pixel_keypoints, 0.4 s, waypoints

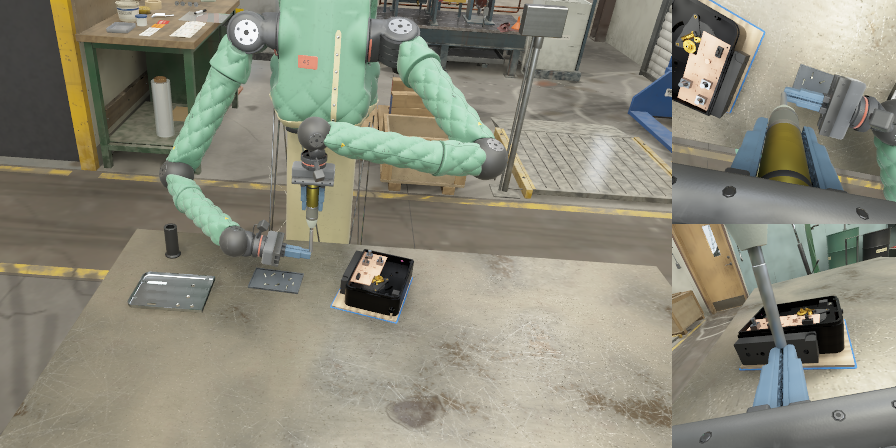R -84 86 1675, 98 17 5, -5 51 -86, 2. L -64 -50 1590, -5 85 52, -100 -7 1, 34. Base. Camera 1041, 5 -86 -51

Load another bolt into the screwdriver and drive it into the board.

R429531500470537503470547496 L477413501472471501479472501 B500500500
